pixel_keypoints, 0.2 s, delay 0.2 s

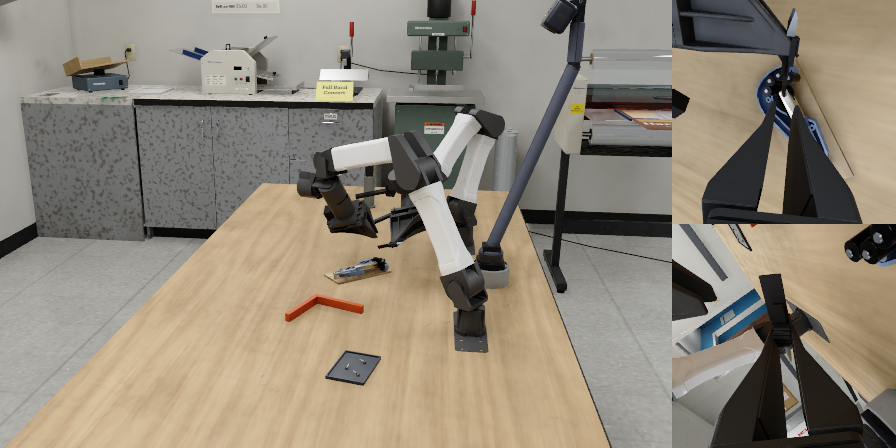R 152 46 1864, -9 64 -76, 34 74 58, 12. L 98 22 1831, 40 66 63, -14 73 -67, 14. Camera 693, 0 -95 -30

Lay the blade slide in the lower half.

R558482500556520502558529498 L522476503539528506540512505
